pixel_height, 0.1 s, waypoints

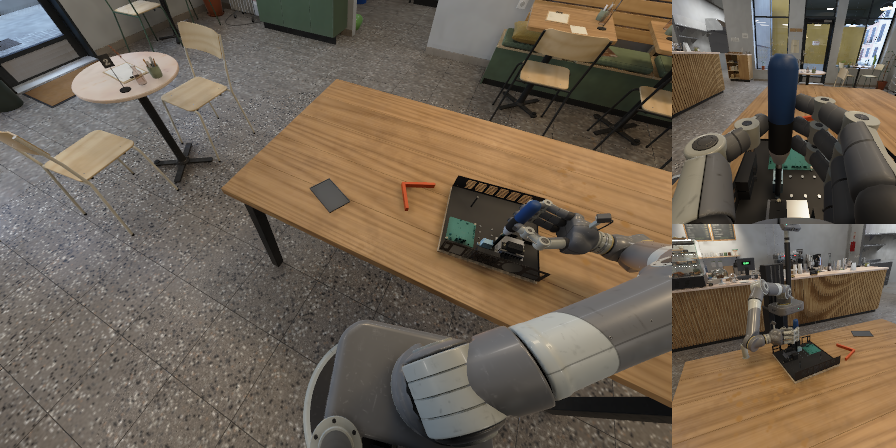R 532 607 421, -92 1 38, 38 2 92, 26, tips 0 -29 175, 30 20 177, 0 20 178, -30 20 178. Base. Head 12 56. Camera 782, 0 83 56, 100 0 0

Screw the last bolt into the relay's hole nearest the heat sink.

R521220175500500500486t500523491i500490497m500486494r500487496 E499500
